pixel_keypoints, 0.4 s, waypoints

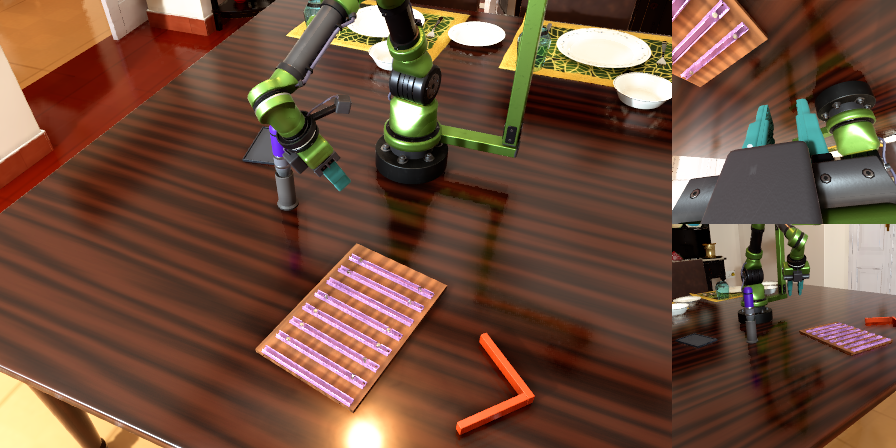R 1 -87 1038, 46 47 76, -49 -57 65, 28. Camera 819, -4 -74 -68

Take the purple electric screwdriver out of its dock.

R460279513479373507468354507
